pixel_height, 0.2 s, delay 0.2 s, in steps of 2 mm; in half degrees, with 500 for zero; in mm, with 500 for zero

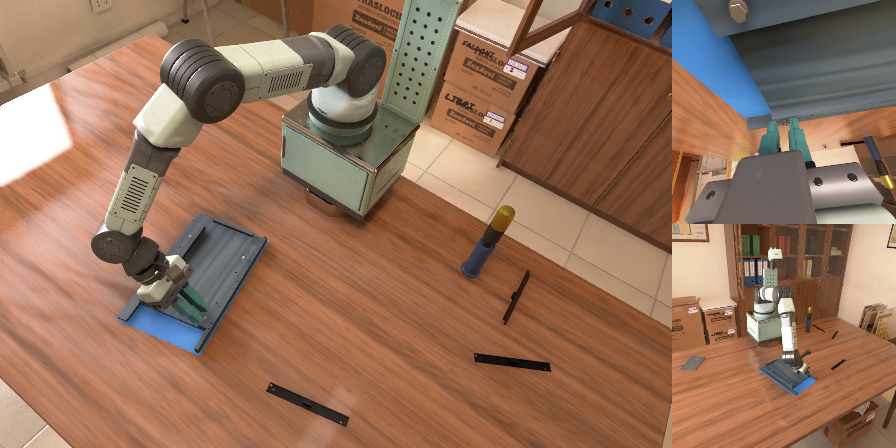R -171 899 459, 60 77 -23, 36 0 93, 17. Camera 1703, 10 78 62, 99 -12 0

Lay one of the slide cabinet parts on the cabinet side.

R197310405500500500504
